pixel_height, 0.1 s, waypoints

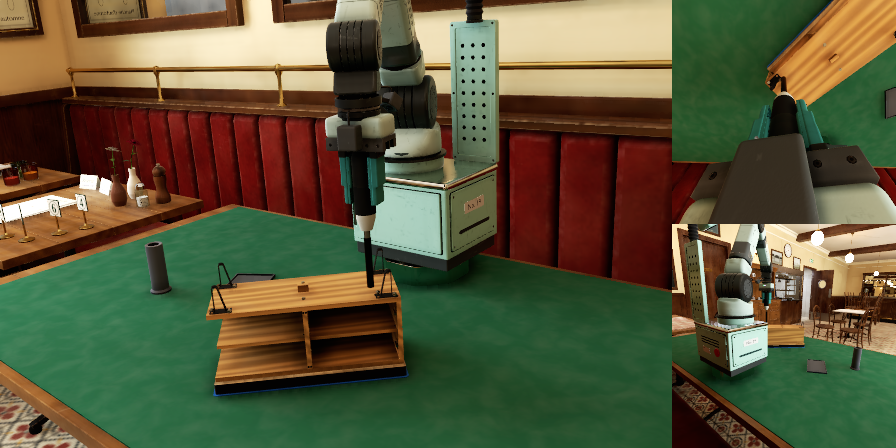R 23 268 1003, 0 100 0, -88 0 47, 33. Camera 573, -2 30 95, 100 8 0

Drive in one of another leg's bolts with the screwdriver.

R369199297500500500467
